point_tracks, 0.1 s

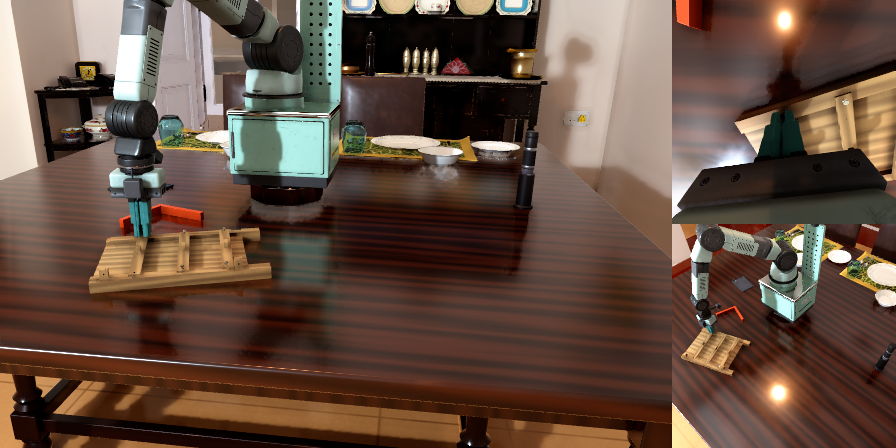R -393 11 1139, -2 95 33, 100 0 7, 6. Camera 429, 1 -94 -33
0: (136.2, 170.7, 1.100)
1: (135.3, 228.4, 1.138)
2: (148.4, 228.3, 1.140)

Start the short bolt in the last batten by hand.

0: (136.3, 171.2, 1.100)
1: (136.0, 229.7, 1.134)
2: (147.9, 228.1, 1.144)
